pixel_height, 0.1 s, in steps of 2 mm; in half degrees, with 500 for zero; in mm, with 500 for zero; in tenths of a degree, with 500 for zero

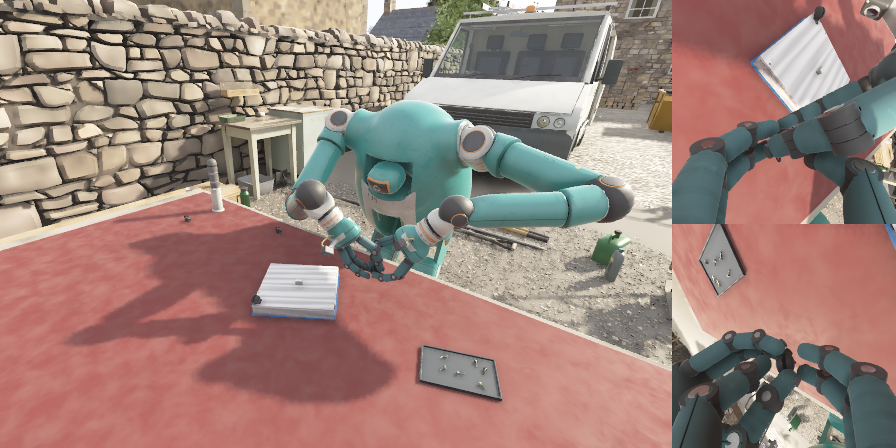R 99 448 698, 65 74 -18, -59 64 50, 24, tips 0 -21 146, 12 21 147, -12 20 147. L 107 448 696, -65 74 19, -46 -58 67, 13, tips 0 15 145, 12 -13 145, -12 -17 147. Base. Camera 1312, 1 43 90, 100 -2 0

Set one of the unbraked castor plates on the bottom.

R372267432500500500490t500505500i500495500m500495500 L375268432500500500487t500492497i500503499m500508497
